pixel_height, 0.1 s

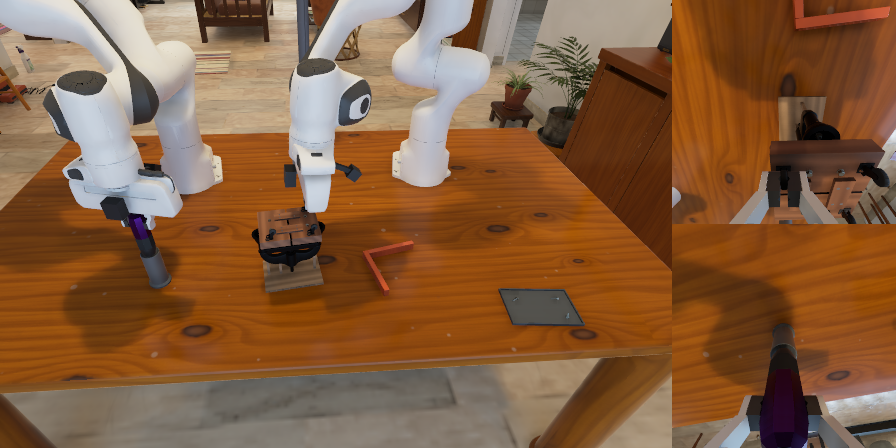R -391 498 617, 0 100 0, 99 0 -16, 32. L -54 498 695, -8 100 -4, 21 -3 -98, 6. Camera 669, 1 63 78, 100 -1 0

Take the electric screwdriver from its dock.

R137221172500500500491 L307201169500500500498
